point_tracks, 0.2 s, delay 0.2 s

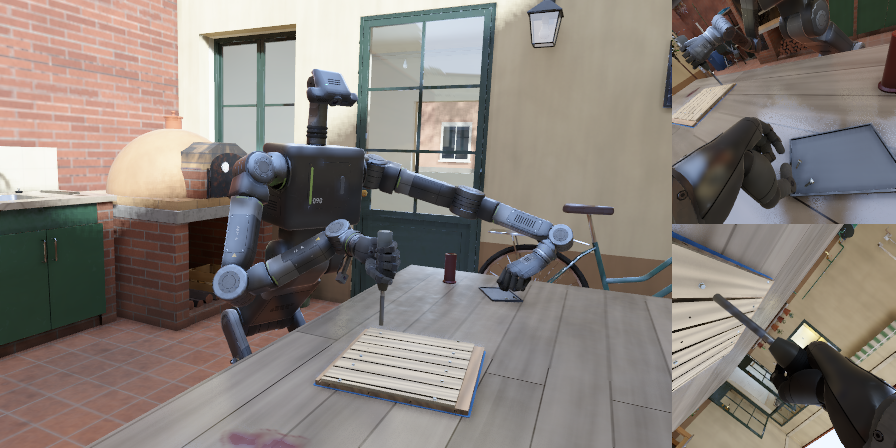R 106 110 1110, -4 23 -97, 99 17 0, 0, tips 35 64 102, 20 36 69, 6 35 70, -9 31 65, -22 30 62. L 534 211 1542, -17 92 34, 94 5 32, 6, tips 18 -32 106, 18 -62 108, 6 -44 74, -10 -40 66, -21 -39 60. Base. Camera 1198, 3 -99 -14
0: (380.7, 257.0, 1.227)
1: (378.7, 272.2, 1.110)
2: (387.6, 273.7, 1.110)
3: (0.035, 0.064, 0.102)
4: (0.020, 0.036, 0.069)
5: (0.006, 0.035, 0.070)
6: (-0.009, 0.031, 0.065)
7: (-0.022, 0.030, 0.062)
10: (520.6, 256.5, 1.501)
11: (512.6, 291.8, 1.546)
12: (505.5, 291.8, 1.537)
13: (0.018, -0.032, 0.106)
14: (0.018, -0.062, 0.108)
15: (0.006, -0.044, 0.074)
16: (-0.010, -0.040, 0.066)
17: (-0.021, -0.039, 0.060)
base: (0.000, 0.000, 0.000)

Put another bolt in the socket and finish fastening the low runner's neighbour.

0: (380.6, 256.5, 1.227)
1: (378.7, 271.9, 1.110)
2: (387.6, 273.5, 1.110)
3: (0.035, 0.065, 0.101)
4: (0.021, 0.046, 0.056)
5: (0.006, 0.042, 0.057)
6: (-0.011, 0.043, 0.054)
7: (-0.022, 0.041, 0.047)
10: (517.0, 263.0, 1.516)
11: (509.5, 297.7, 1.562)
12: (502.2, 297.6, 1.554)
13: (0.018, -0.031, 0.106)
16: (-0.010, -0.041, 0.066)
17: (-0.021, -0.039, 0.059)
